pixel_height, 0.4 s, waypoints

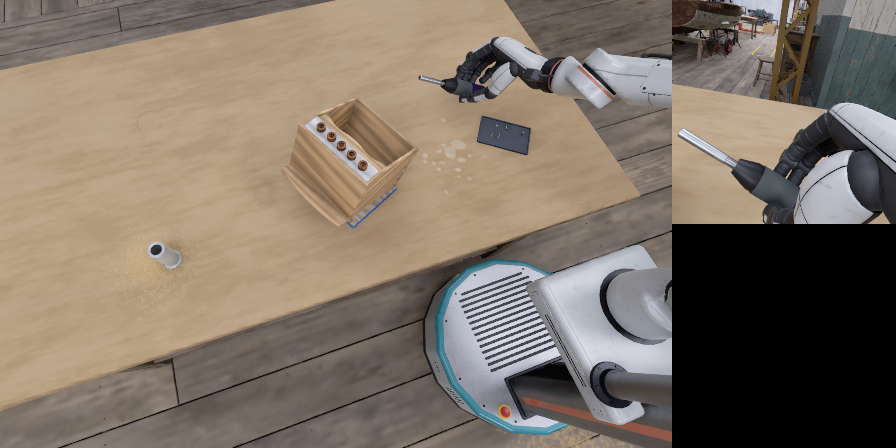R 336 662 613, -46 88 10, -10 -17 98, 30, tips 21 43 175, 29 94 177, 6 95 178, -17 95 174, -40 94 155. Base. Camera 838, 2 94 35, 100 -3 0

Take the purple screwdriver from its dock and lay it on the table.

R466103136470547500485t500522493i500485495m500495498r500498499l500501500
